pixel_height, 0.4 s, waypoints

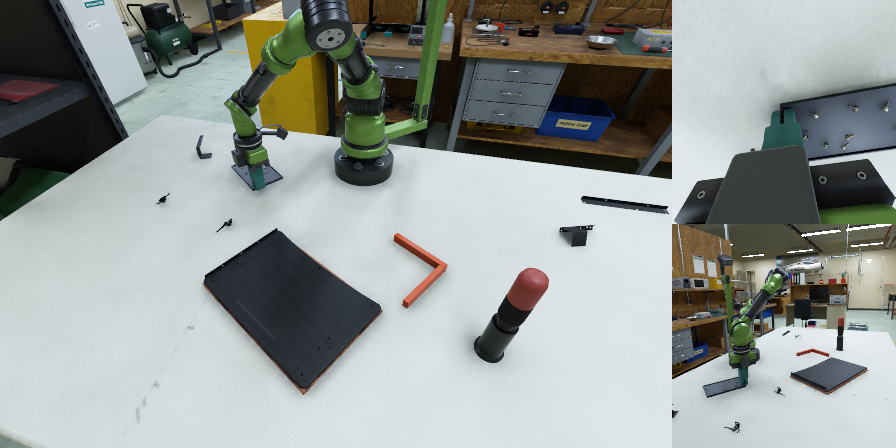R -226 527 723, 0 100 1, -59 -1 80, 3. Camera 542, -2 69 73, 100 2 0

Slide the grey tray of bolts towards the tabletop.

R262205015499500500501
